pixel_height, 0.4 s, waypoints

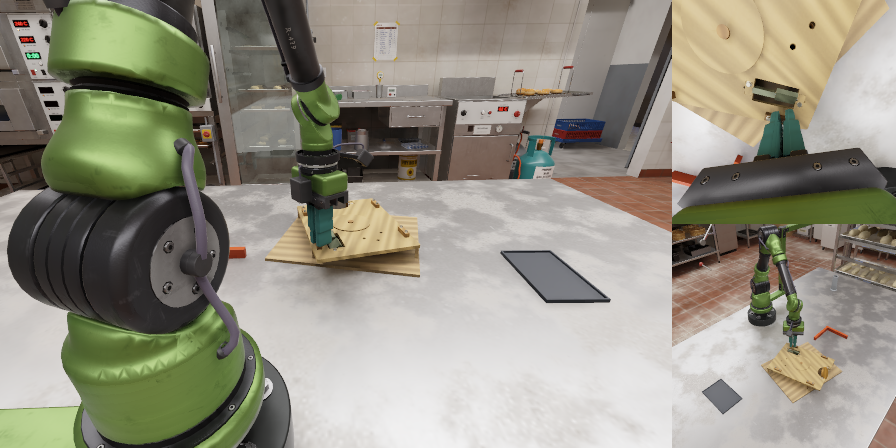R -30 257 493, 0 100 0, 63 0 -78, 7. Camera 314, -1 43 90, 100 1 0

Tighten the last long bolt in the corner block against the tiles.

R320236057500500500499
